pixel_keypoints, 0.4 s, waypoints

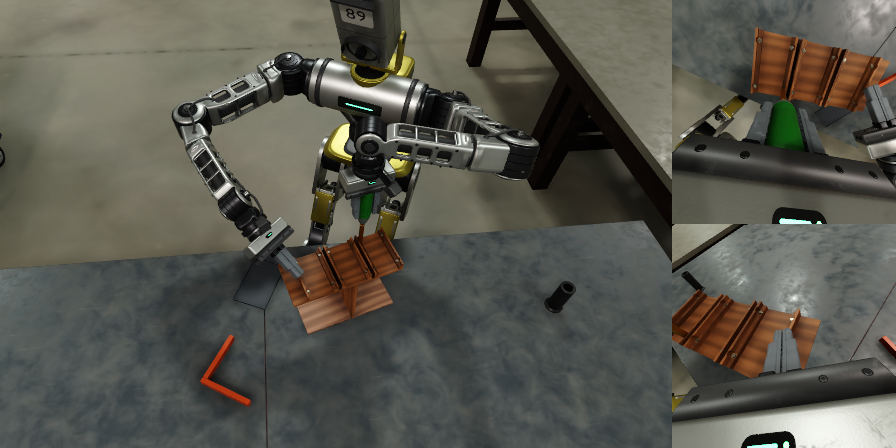R -91 111 1059, 66 74 10, -61 61 -51, 0. L 65 -31 1045, -1 66 75, -93 26 -24, 33. Base. Camera 1880, 3 -62 -78

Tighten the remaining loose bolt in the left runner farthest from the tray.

R426516504464567508456578505 L530421502524481506532479498 B500500500
